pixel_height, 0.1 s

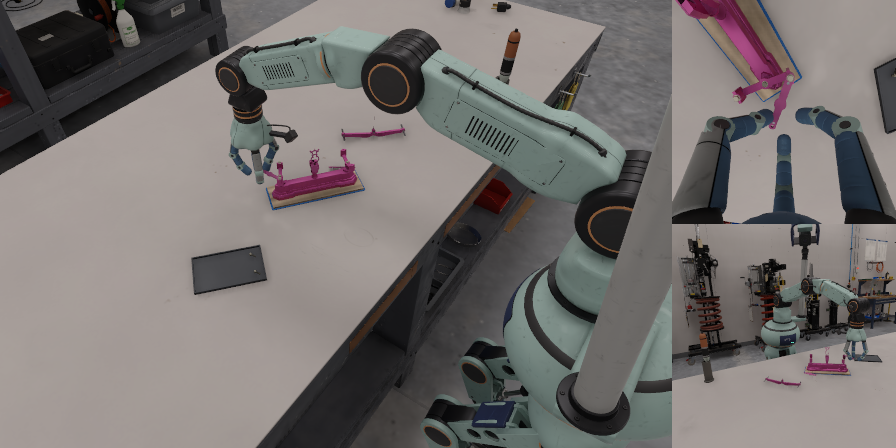R -182 750 876, 1 100 0, -72 0 -70, 30, tips 0 -22 146, 21 12 146, -20 12 146. Base. Camera 836, 0 73 69, 100 1 0

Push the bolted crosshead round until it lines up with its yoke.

R255171087500500500485t500516493i500500500m499500500 B500500500
